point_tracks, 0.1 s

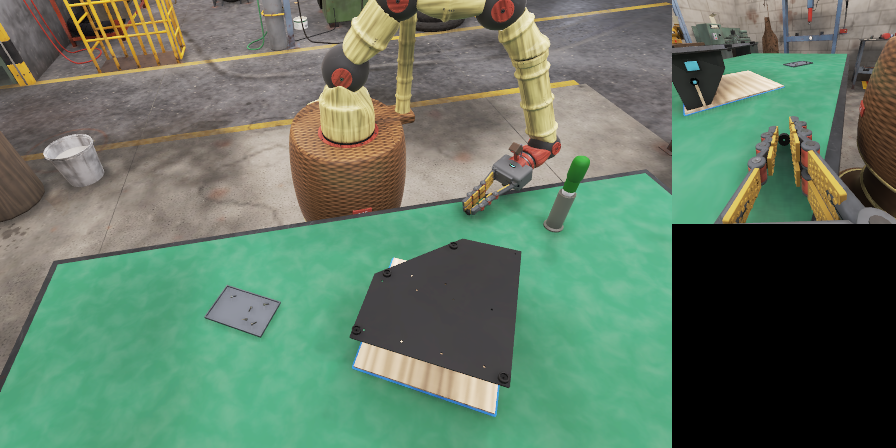R 371 -50 1086, -77 62 -15, -56 -55 62, 16. Base. Camera 776, -6 -71 -70
0: (503.2, 177.9, 1.104)
1: (476.9, 207.9, 1.075)
2: (466.7, 201.0, 1.097)
base: (0.000, 0.000, 0.000)

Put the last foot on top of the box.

0: (503.0, 178.3, 1.106)
1: (476.2, 207.9, 1.078)
2: (467.1, 201.7, 1.098)
